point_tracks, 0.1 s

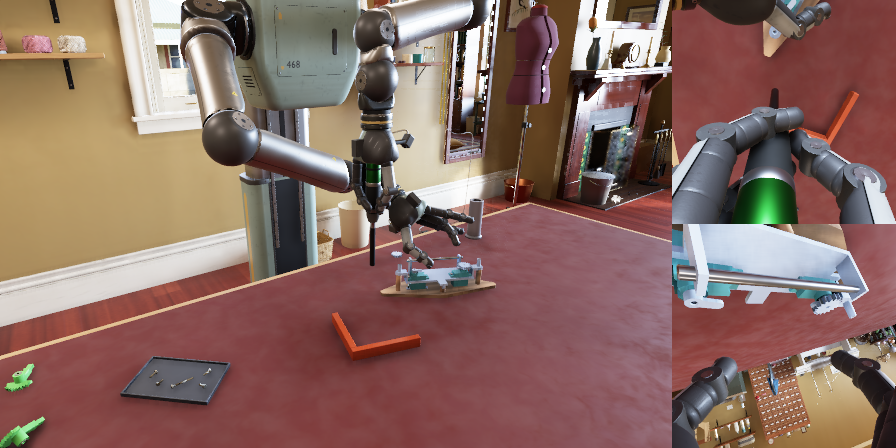R 230 57 952, 63 74 -25, 74 -46 49, 75, tips 0 -47 145, 23 100 132, 0 45 147, -23 102 129. L 80 -39 858, 3 95 33, 55 26 -80, 22, tips 0 11 145, 23 5 140, 0 -29 148, -23 4 140. Base. Camera 1256, -2 -94 -35
0: (403.3, 209.1, 0.982)
1: (426.0, 259.8, 0.928)
2: (452.9, 238.6, 0.975)
3: (0.000, -0.047, 0.145)
4: (0.023, 0.100, 0.132)
5: (0.000, 0.045, 0.147)
6: (-0.023, 0.102, 0.129)
10: (375.5, 142.2, 0.819)
11: (382.1, 205.7, 0.841)
12: (368.8, 200.9, 0.875)
13: (0.000, 0.011, 0.145)
14: (0.023, 0.005, 0.140)
15: (0.000, -0.029, 0.148)
16: (-0.023, 0.004, 0.140)
base: (0.000, 0.000, 0.000)

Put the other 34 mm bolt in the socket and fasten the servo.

0: (400.7, 205.6, 0.983)
1: (423.4, 256.0, 0.930)
2: (450.2, 235.0, 0.976)
4: (0.023, 0.104, 0.128)
6: (-0.023, 0.103, 0.129)
10: (375.5, 141.8, 0.818)
11: (379.7, 204.4, 0.847)
12: (371.1, 201.3, 0.868)
13: (0.000, -0.012, 0.134)
14: (0.023, 0.004, 0.140)
15: (0.000, 0.009, 0.133)
16: (-0.023, 0.005, 0.140)
base: (0.000, 0.000, -0.001)
